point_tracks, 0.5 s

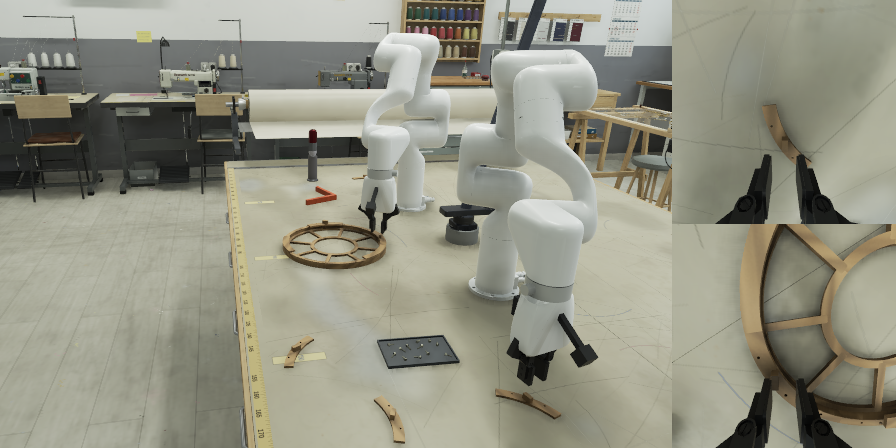R 128 0 1650, -1 93 36, -95 -12 30, 24. L 348 253 959, -2 93 36, -90 13 -41, 25. Camera 645, 2 -93 -35
0: (378.7, 185.2, 1.607)
1: (384.3, 224.0, 1.643)
2: (370.3, 222.2, 1.656)
10: (543.1, 306.5, 0.917)
11: (522.7, 369.3, 0.950)
12: (541.8, 363.2, 0.968)

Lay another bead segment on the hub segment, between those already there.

0: (358.2, 169.1, 1.662)
1: (363.5, 207.5, 1.694)
2: (351.2, 205.0, 1.715)
10: (543.2, 306.5, 0.916)
11: (522.8, 369.3, 0.950)
12: (541.9, 363.2, 0.968)
